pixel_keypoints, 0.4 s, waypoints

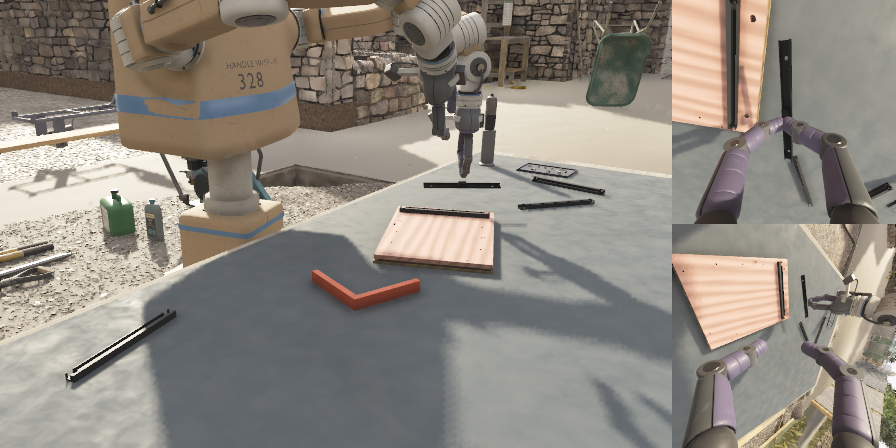R 194 -180 1052, 27 46 85, 26 -88 40, 40, tips 0 -28 146, 0 28 146. L 292 -120 1391, 0 95 32, 2 -32 95, 0, tips 0 4 144, 0 -5 144. Base. Camera 1196, 0 -95 -33

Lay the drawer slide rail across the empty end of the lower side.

R602274499607364500613325498t500500500i500500500 L625346463620425464623428464t500486493i500523486 B500500500
